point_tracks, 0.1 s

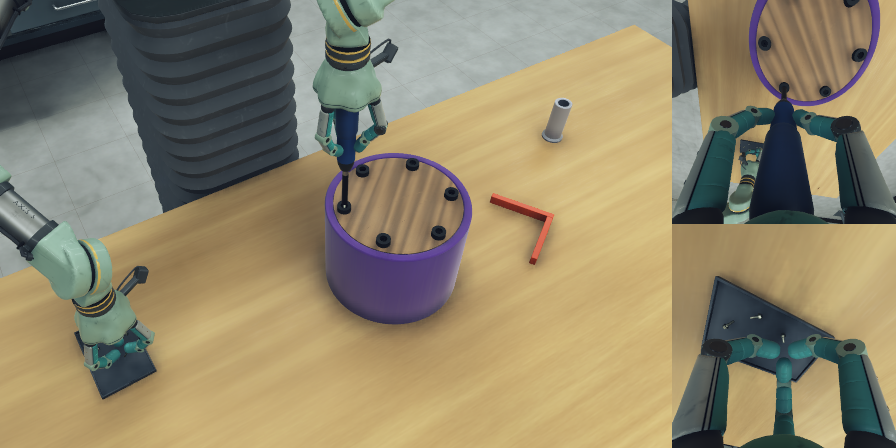R -367 217 1060, 0 65 76, 51 65 -56, 11, tips 0 -14 132, 12 7 132, -12 7 132. L 15 -125 936, 0 64 77, 97 19 -15, 22, tips 0 19 145, 18 -10 146, -16 -8 146. Base. Camera 973, 0 -65 -76
0: (101.3, 311.4, 0.969)
1: (118.1, 342.4, 1.069)
2: (124.0, 356.4, 1.051)
3: (0.000, -0.014, 0.132)
4: (0.012, 0.007, 0.132)
5: (-0.012, 0.007, 0.132)
10: (346.3, 75.4, 0.844)
11: (358.5, 143.1, 0.933)
12: (331.3, 138.4, 0.939)
13: (0.000, 0.019, 0.145)
14: (0.018, -0.010, 0.146)
15: (-0.016, -0.008, 0.146)
base: (0.000, 0.000, 0.000)

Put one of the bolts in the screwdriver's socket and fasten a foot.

4: (0.011, 0.006, 0.132)
10: (346.5, 76.6, 0.846)
11: (354.1, 143.2, 0.936)
12: (336.3, 140.1, 0.940)
13: (0.001, -0.006, 0.131)
14: (-0.010, 0.012, 0.122)
15: (0.000, 0.002, 0.137)
